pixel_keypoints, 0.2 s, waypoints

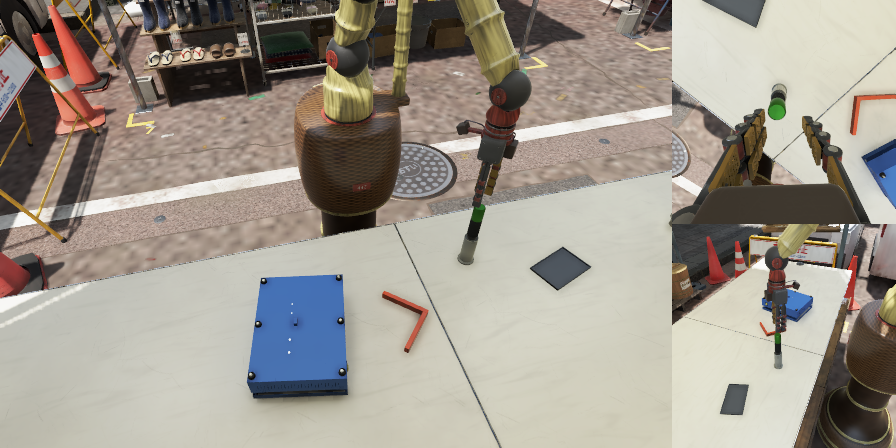R 372 -79 1050, 3 72 69, -51 61 -61, 50. Base. Camera 961, -4 -71 -70

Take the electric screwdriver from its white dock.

R657398510650444509642467510 B500500500
